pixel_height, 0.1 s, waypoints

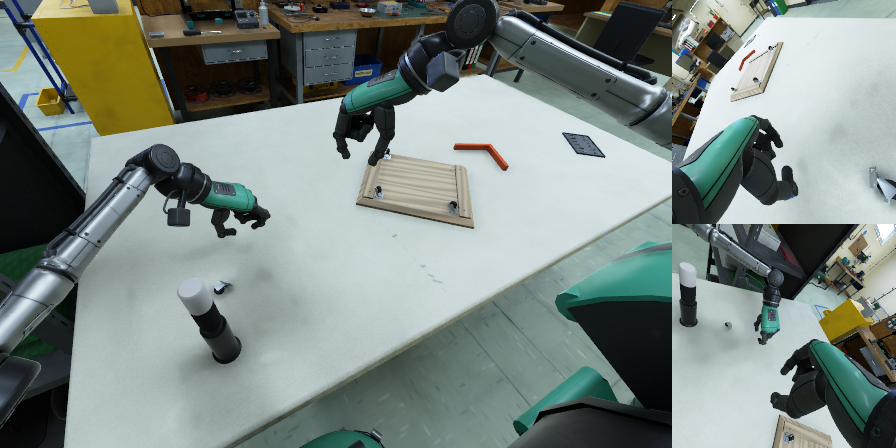R 55 264 405, 0 100 0, -95 0 32, 17, tips 15 24 125, 15 69 125, 7 44 74, -10 40 66, -21 39 60. L -170 475 410, 0 100 4, -90 1 -43, 17, tips 17 -24 106, 17 -70 108, 7 -44 74, -10 -40 66, -21 -40 59. Base. Head -27 40. Camera 525, 4 73 68, 100 -6 0

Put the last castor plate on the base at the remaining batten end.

R358154261500500500499t500500500i500500501m500499500r500500500l500500500 L240238048514515500499t500500500i499500500m500500499r500500500l500500500 B500501500 E500500
